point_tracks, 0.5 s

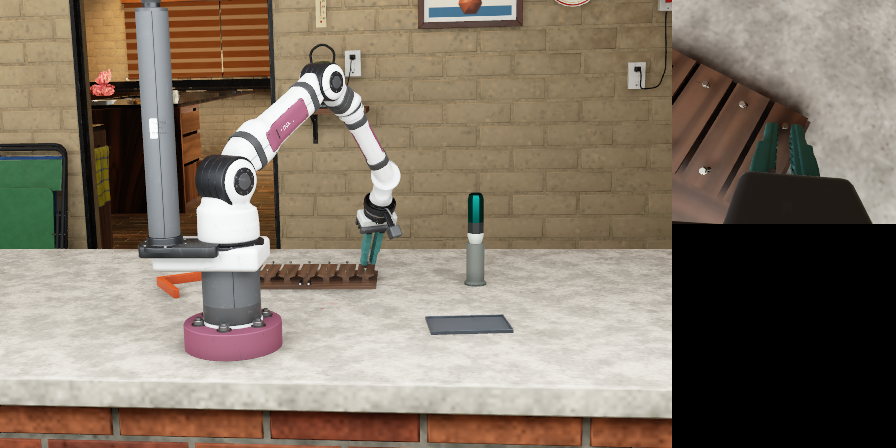R 74 79 2017, -12 75 65, 95 -10 30, 11. Camera 487, -2 -98 -18
0: (375.6, 218.2, 1.939)
1: (361.1, 258.8, 2.012)
2: (373.8, 257.2, 2.021)

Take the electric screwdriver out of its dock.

0: (379.0, 184.4, 1.918)
1: (356.7, 227.3, 1.988)
2: (387.0, 224.6, 2.005)
